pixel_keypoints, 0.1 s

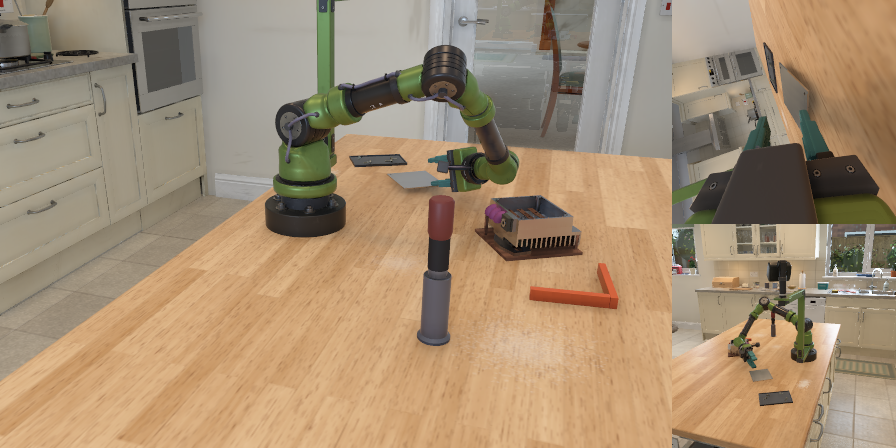R 240 -125 1502, -49 -3 87, 15 98 12, 44. Camera 485, 0 -93 -36

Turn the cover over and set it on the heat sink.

R633418501
